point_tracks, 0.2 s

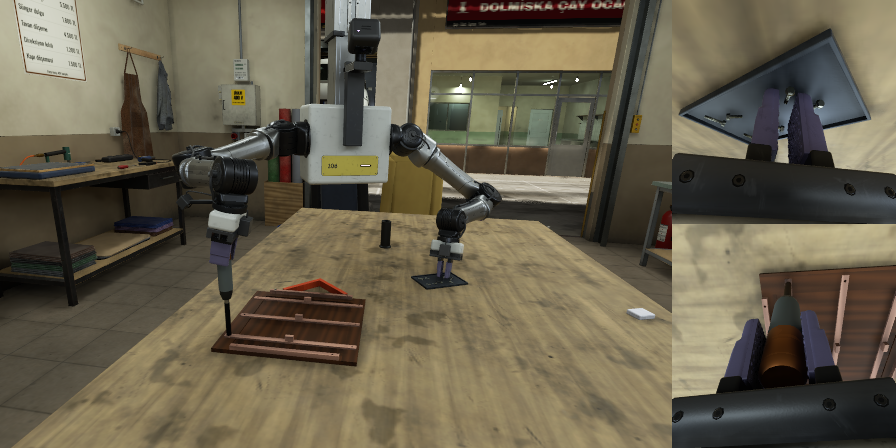R -240 67 814, -22 94 26, 2 -26 97, 30. L 345 159 1235, -14 99 0, 89 12 -43, 12. Base. Camera 1235, 2 -97 -25
0: (229.8, 200.3, 0.783)
1: (217.9, 258.8, 0.790)
2: (225.0, 250.8, 0.838)
10: (447.7, 235.6, 1.235)
11: (447.7, 273.6, 1.228)
12: (437.5, 271.8, 1.242)
base: (0.000, 0.000, 0.000)

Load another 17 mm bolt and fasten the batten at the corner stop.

0: (230.1, 202.3, 0.785)
1: (220.1, 258.2, 0.806)
2: (223.0, 255.0, 0.825)
10: (447.8, 235.4, 1.235)
11: (447.7, 273.4, 1.228)
12: (437.5, 271.6, 1.242)
base: (0.000, 0.000, -0.001)
